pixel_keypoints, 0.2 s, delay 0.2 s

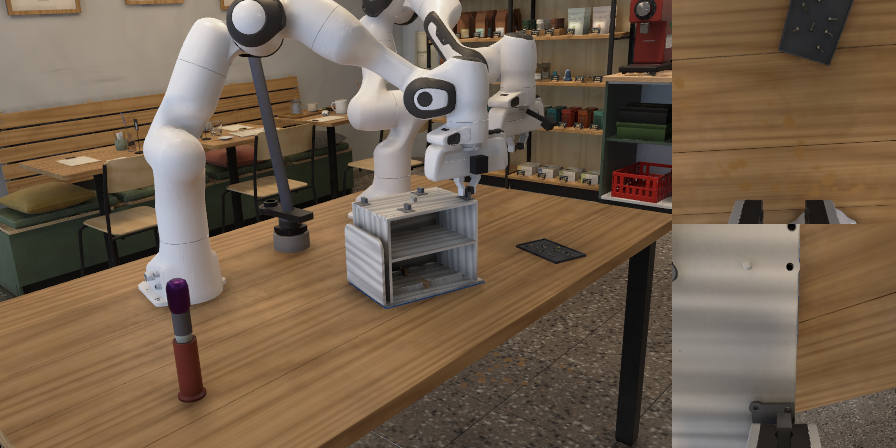R 291 -77 1432, 5 95 30, 90 -18 40, 7. L 478 -206 1702, 6 95 30, -76 24 -60, 24. Camera 1343, -6 -95 -30

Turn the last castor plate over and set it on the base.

R629369501625450502633447500
